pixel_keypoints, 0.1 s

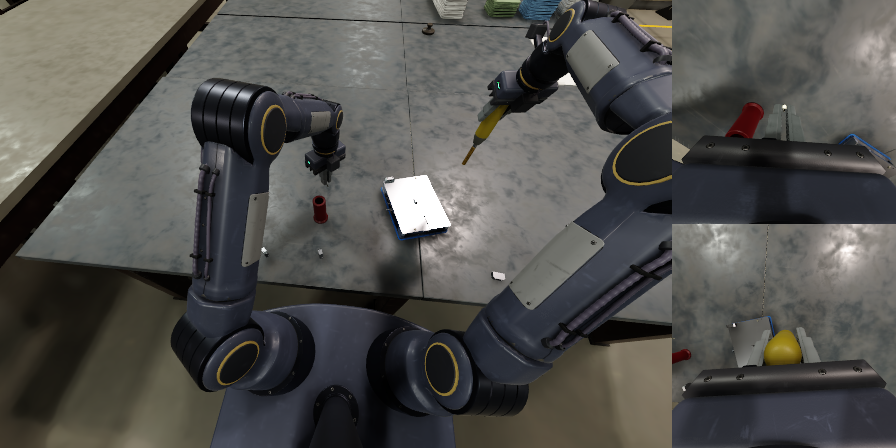R 382 -268 610, -3 15 99, 100 -5 4, 34. L -31 -140 778, -2 52 86, 77 -53 34, 6. Base. Camera 691, 0 -51 -86

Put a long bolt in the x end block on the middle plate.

R692283498650336500657336497 L511389492507426497503430502
